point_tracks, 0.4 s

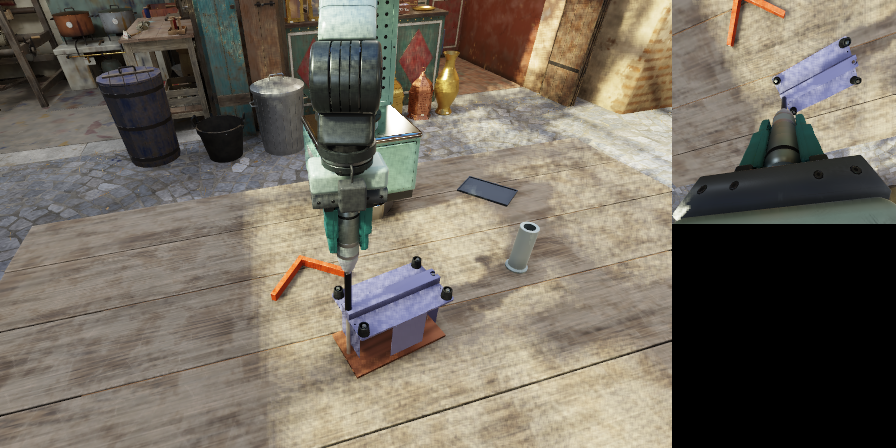R 16 22 541, 2 80 60, 99 -11 10, 33. Camera 618, -3 -80 -60
0: (346.0, 162.9, 0.469)
1: (328.1, 240.4, 0.539)
2: (364.9, 236.3, 0.544)

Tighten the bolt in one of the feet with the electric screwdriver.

0: (346.2, 166.1, 0.473)
1: (340.0, 241.3, 0.544)
2: (354.1, 239.7, 0.546)
